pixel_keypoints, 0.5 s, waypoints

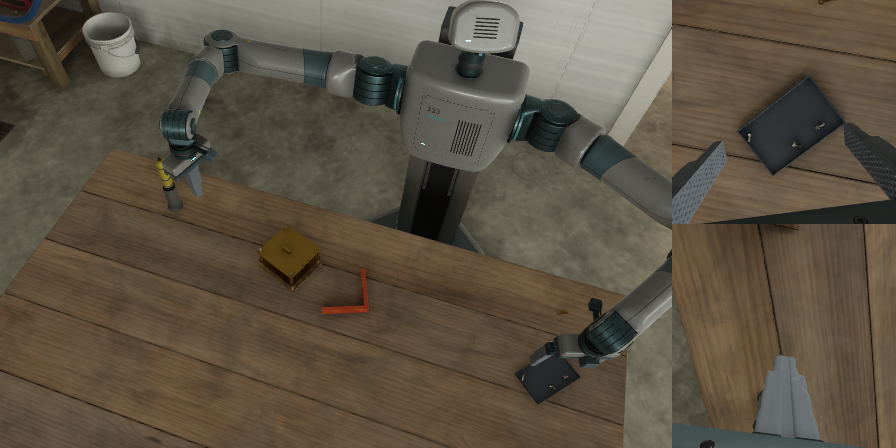R -386 -92 1571, -2 57 82, -59 66 -47, 0. L 565 343 1419, -6 44 90, 100 3 5, 128. Base. Camera 1468, 2 -57 -82

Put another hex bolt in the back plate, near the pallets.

R353407500365445501358455499 L741674510753705500694700507 B500500500
